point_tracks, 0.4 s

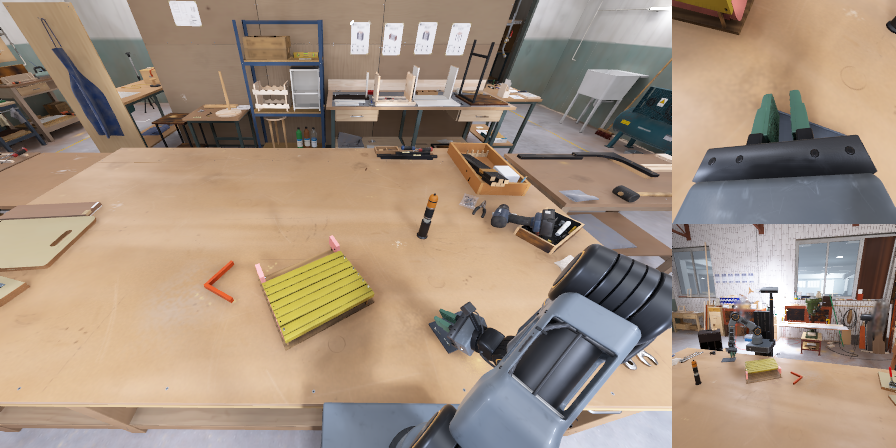R 317 281 723, -52 -15 84, 69 -65 31, 17. Base. Camera 1507, 0 -76 -65
0: (483.2, 340.0, 0.622)
1: (438.0, 322.3, 0.717)
2: (445.0, 312.7, 0.729)
base: (0.000, 0.000, 0.000)

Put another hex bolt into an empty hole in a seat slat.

0: (495.4, 359.8, 0.599)
1: (450.5, 333.7, 0.702)
2: (460.0, 328.1, 0.714)
